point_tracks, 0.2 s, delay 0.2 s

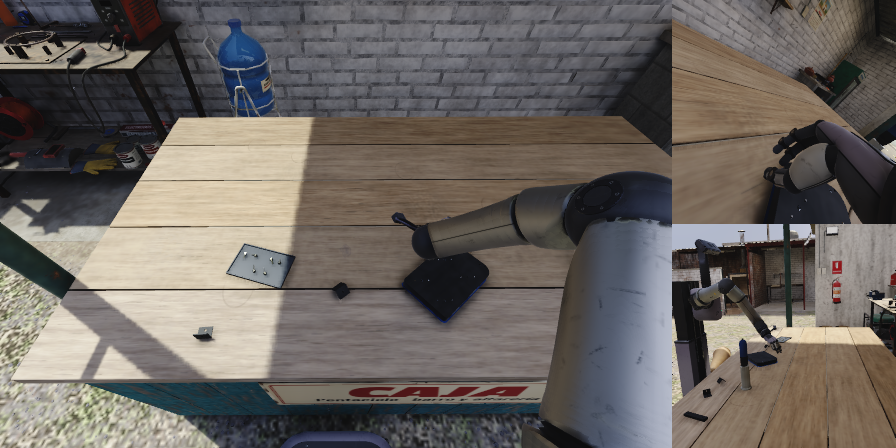R 252 31 740, 0 34 94, 82 -54 19, 15, tips 13 24 105, 20 55 106, 3 48 102, -9 34 56. Base. Head 0 50. Camera 637, 0 -64 -77
0: (451.6, 218.4, 0.628)
1: (428.8, 239.0, 0.737)
2: (439.1, 231.4, 0.744)
3: (0.013, 0.024, 0.105)
4: (0.020, 0.055, 0.106)
5: (0.003, 0.048, 0.102)
6: (-0.009, 0.034, 0.056)
base: (0.000, 0.000, 0.000)
head: (-0.001, 0.871)

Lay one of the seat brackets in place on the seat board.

0: (455.0, 210.2, 0.609)
1: (430.4, 233.2, 0.717)
2: (442.5, 224.4, 0.725)
3: (0.013, 0.023, 0.105)
5: (0.005, 0.056, 0.105)
